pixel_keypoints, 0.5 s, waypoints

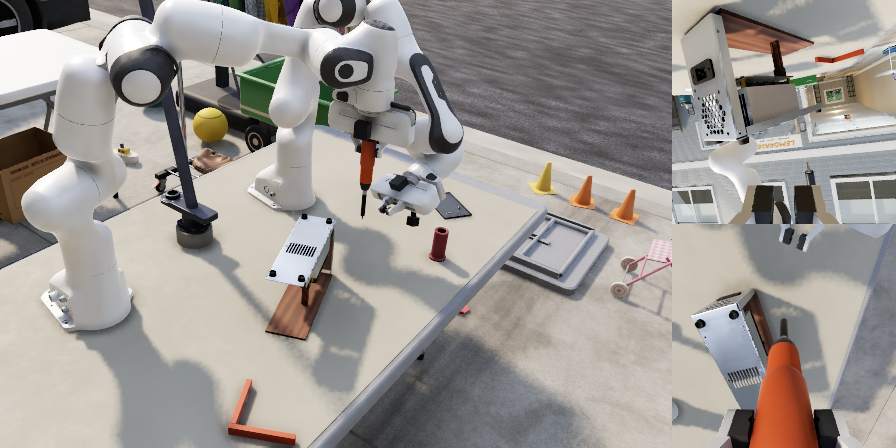R 75 -170 1450, -5 84 53, 87 30 -39, 35. L 132 -37 1639, -69 61 -39, 64 27 -72, 12. Camera 1012, 6 -85 -53

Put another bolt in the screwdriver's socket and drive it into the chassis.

R503332462498405461502411465 L595409555572462578568460577
